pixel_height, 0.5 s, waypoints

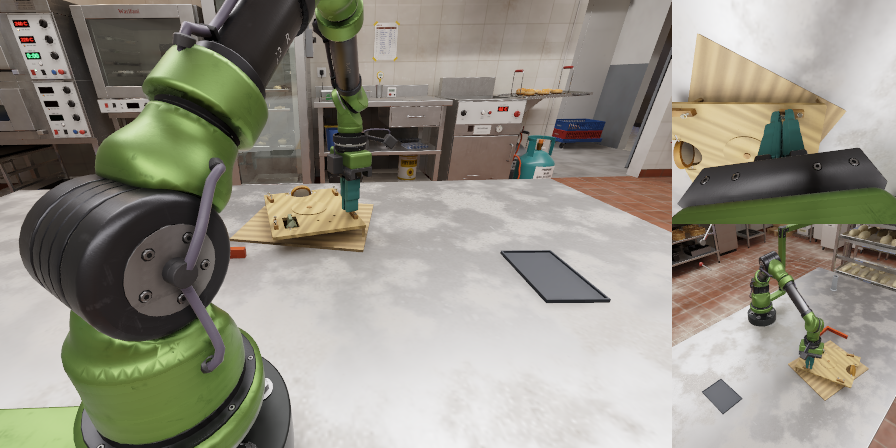R 28 254 639, 0 100 0, 45 0 -89, 6. Camera 314, -1 43 90, 100 1 0

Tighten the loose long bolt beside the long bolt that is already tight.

R349203060500588501499
